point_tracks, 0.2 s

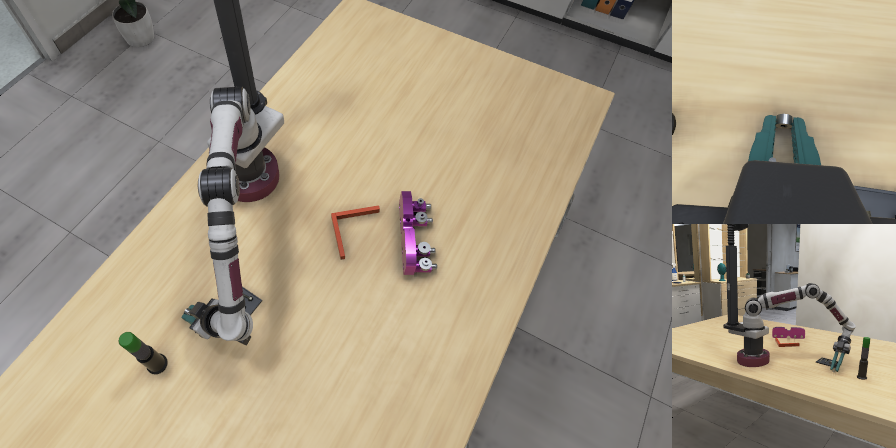R -351 215 1193, -60 4 80, 51 -75 43, 16. Camera 1158, 0 -50 -87
0: (209.3, 317.7, 1.098)
1: (184.5, 318.5, 1.186)
2: (193.9, 306.3, 1.201)

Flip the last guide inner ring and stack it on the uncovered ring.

0: (208.7, 316.8, 1.093)
1: (185.9, 314.9, 1.184)
2: (191.2, 308.1, 1.192)
